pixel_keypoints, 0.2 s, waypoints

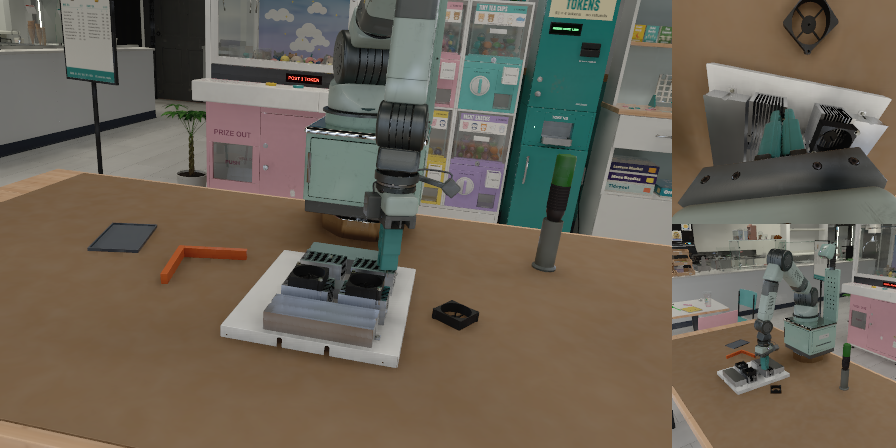R 85 60 899, -7 94 33, 16 34 -93, 6. Camera 428, 7 -94 -33

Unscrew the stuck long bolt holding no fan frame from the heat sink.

R559448499549548496552556502
